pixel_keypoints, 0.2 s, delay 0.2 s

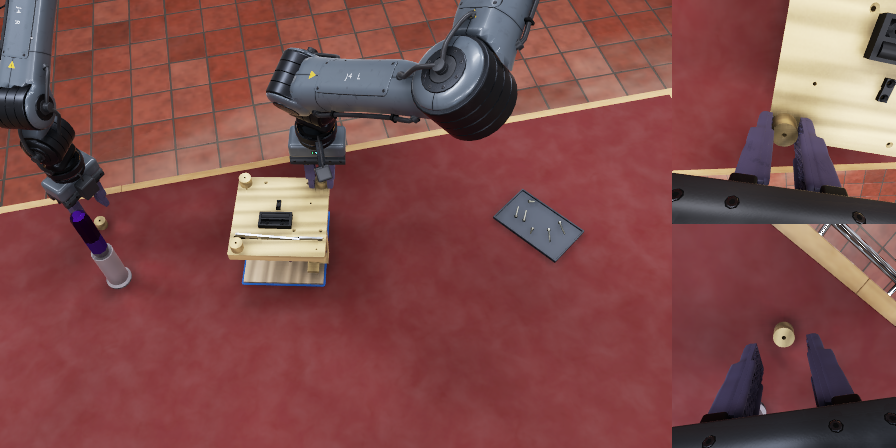R -478 -30 1254, 4 54 84, 54 -72 44, 42. L -27 -83 1176, 4 53 85, -100 -1 5, 23. Base. Camera 1078, -4 -54 -84

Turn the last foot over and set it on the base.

R240436525252505523274473523 L482363487471427488500426489
